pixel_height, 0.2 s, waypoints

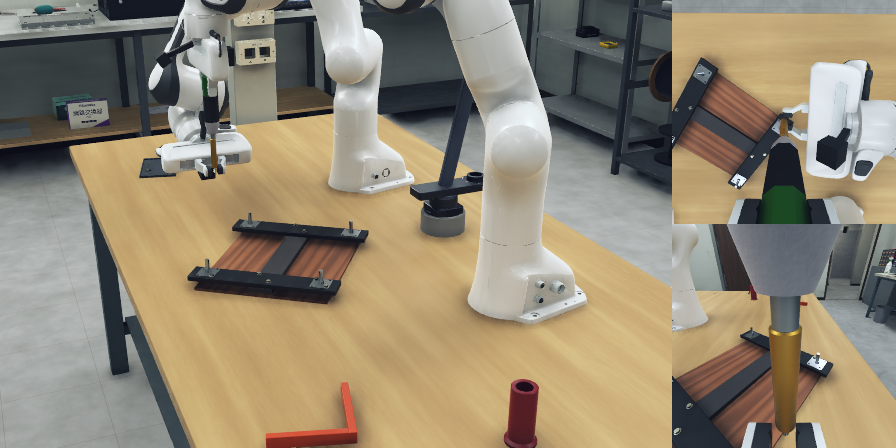R -273 630 1810, 37 22 -90, -92 0 -38, 15. L -270 446 1800, -2 100 -1, -38 0 92, 30. Camera 789, 0 39 92, 100 1 0

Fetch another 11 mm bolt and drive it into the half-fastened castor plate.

R213169159500500500504 L208086344501500500471
